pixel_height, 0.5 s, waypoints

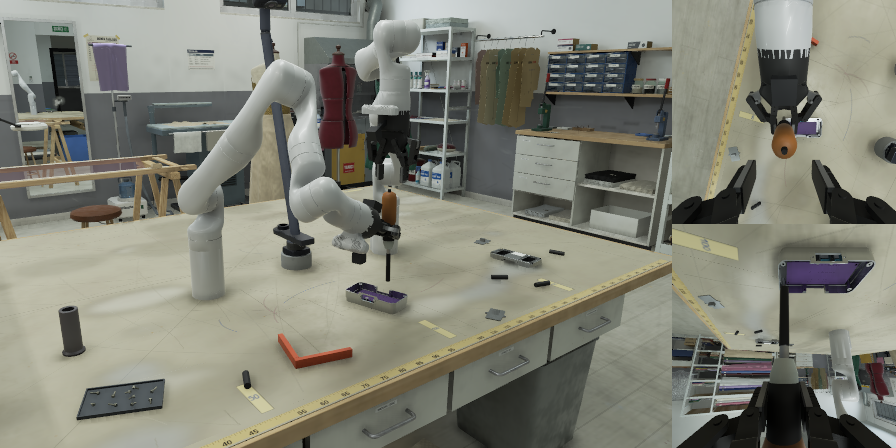R 127 370 1264, 54 43 72, -80 0 60, 30. L 134 222 1272, -1 100 -1, -79 0 61, 58. Camera 599, 0 27 96, 100 0 0

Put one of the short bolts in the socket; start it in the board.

R388231230501501500486 L391172376
